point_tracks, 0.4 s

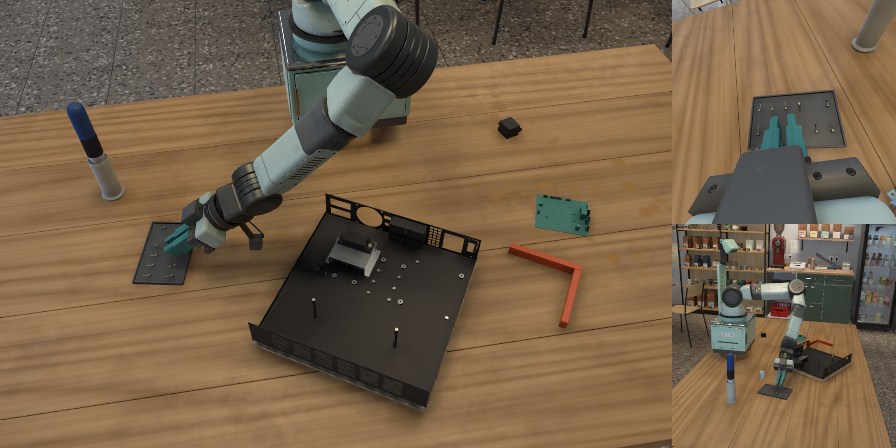R -303 41 1090, -76 45 47, -6 -76 64, 11. Camera 892, -2 -64 -76
0: (215.9, 215.4, 1.034)
1: (172.4, 251.3, 1.080)
2: (174.5, 238.2, 1.100)

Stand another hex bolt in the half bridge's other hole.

0: (216.9, 219.1, 1.042)
1: (173.8, 254.6, 1.088)
2: (175.7, 241.5, 1.108)
